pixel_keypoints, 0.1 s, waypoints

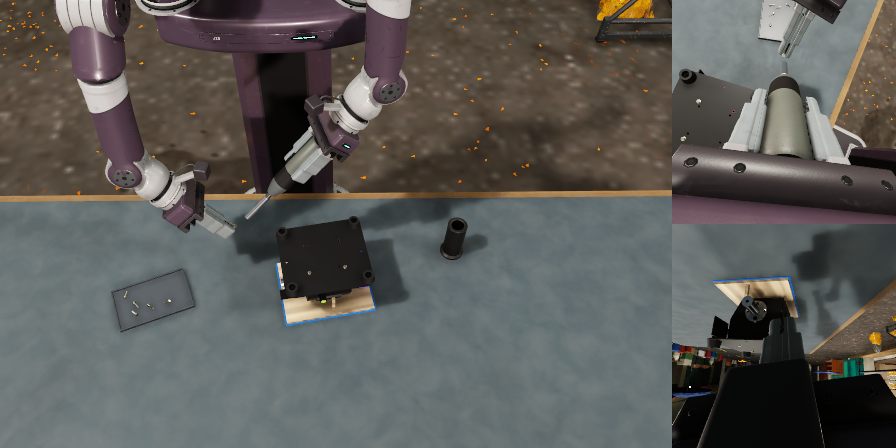R -212 9 1206, 65 50 57, -13 -67 73, 2. L -69 -103 1132, -66 60 45, -32 -77 56, 36. Base. Camera 1101, -1 -59 -81

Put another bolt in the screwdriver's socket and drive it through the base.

R340457500390509502390501498 L506349507458402503464429508 B500500500
